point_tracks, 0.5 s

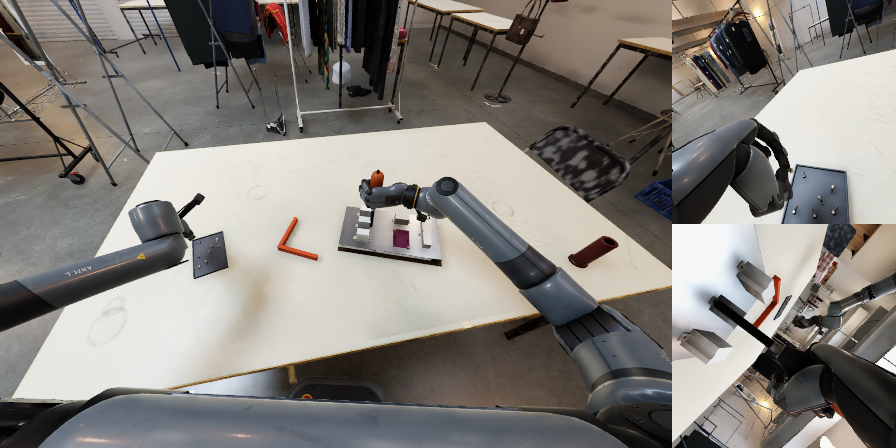R 82 -118 668, -46 -61 64, -88 41 -25, 0, tips 38 57 106, 24 37 70, 6 36 69, -12 32 65. L -430 30 650, 6 47 88, 88 39 -27, 0, tips 17 -39 107, 24 -50 109, 6 -44 65, -13 -42 58. Base. Camera 603, 0 -64 -77
0: (387.0, 206.1, 0.591)
1: (365.2, 182.2, 0.670)
2: (359.5, 184.6, 0.665)
3: (0.038, 0.057, 0.106)
4: (0.024, 0.037, 0.070)
5: (0.006, 0.036, 0.069)
6: (-0.012, 0.032, 0.065)
10: (155.4, 212.3, 0.545)
11: (189.4, 234.8, 0.648)
12: (184.6, 232.0, 0.653)
13: (0.017, -0.039, 0.107)
14: (0.024, -0.050, 0.109)
15: (0.006, -0.044, 0.065)
16: (-0.013, -0.042, 0.058)
base: (0.000, 0.000, 0.000)

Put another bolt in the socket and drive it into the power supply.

0: (386.3, 207.6, 0.596)
1: (364.8, 183.5, 0.675)
2: (359.1, 185.9, 0.670)
3: (0.037, 0.060, 0.104)
4: (0.024, 0.047, 0.056)
5: (0.007, 0.046, 0.058)
6: (-0.012, 0.043, 0.052)
10: (150.1, 202.1, 0.533)
11: (199.8, 225.3, 0.614)
12: (198.1, 222.7, 0.627)
13: (0.019, -0.042, 0.106)
14: (0.024, -0.047, 0.106)
